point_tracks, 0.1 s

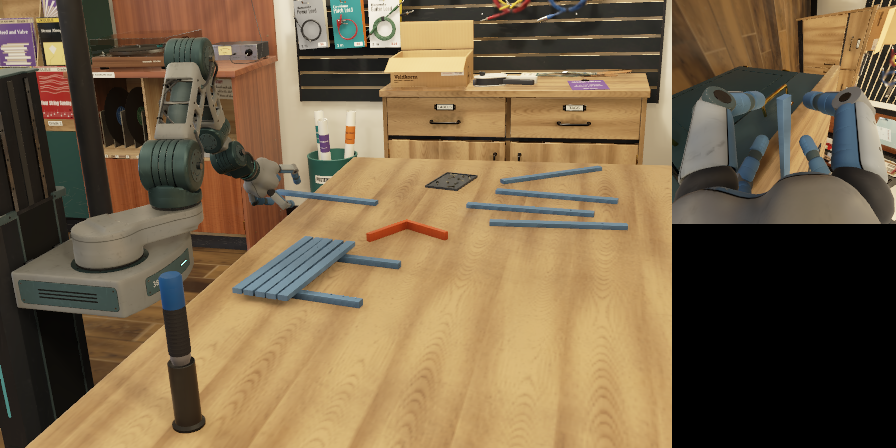R -147 -93 2219, 46 28 84, 77 -59 -23, 74, tips 0 -46 158, 46 0 158, 0 46 158, -46 0 158. Base. Camera 1400, -5 -94 -32
0: (258.1, 175.2, 2.117)
1: (268.8, 199.6, 2.229)
2: (294.6, 179.2, 2.208)
3: (0.000, -0.046, 0.158)
4: (0.046, 0.000, 0.158)
5: (0.000, 0.046, 0.158)
6: (-0.046, 0.000, 0.158)
base: (0.000, 0.000, 0.000)

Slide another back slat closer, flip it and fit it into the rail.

0: (264.7, 159.3, 2.123)
1: (269.4, 194.2, 2.216)
2: (297.2, 177.0, 2.213)
3: (0.000, -0.044, 0.158)
4: (0.045, 0.000, 0.158)
5: (0.000, 0.044, 0.158)
6: (-0.045, 0.000, 0.158)
